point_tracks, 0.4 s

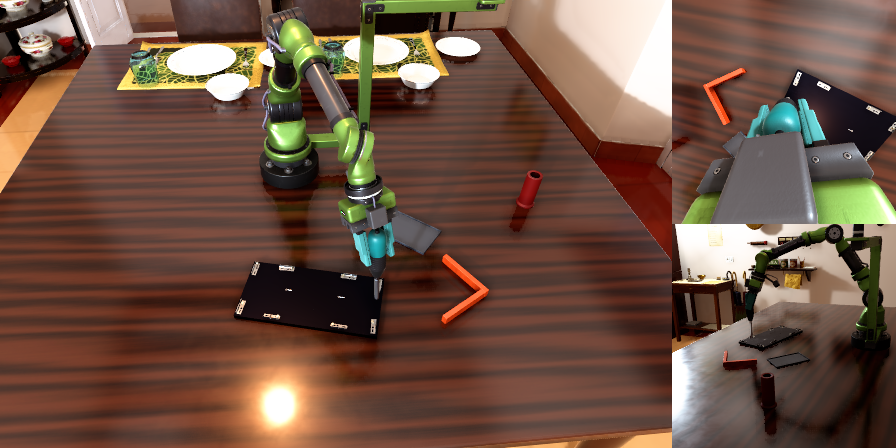R 79 56 912, 21 86 47, -90 35 -25, 40. Camera 865, 0 -71 -70
0: (364.8, 196.6, 0.856)
1: (389.5, 246.2, 0.919)
2: (362.1, 257.7, 0.904)

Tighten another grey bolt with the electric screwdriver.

0: (372.6, 209.2, 0.829)
1: (390.9, 263.6, 0.889)
2: (366.6, 271.5, 0.875)
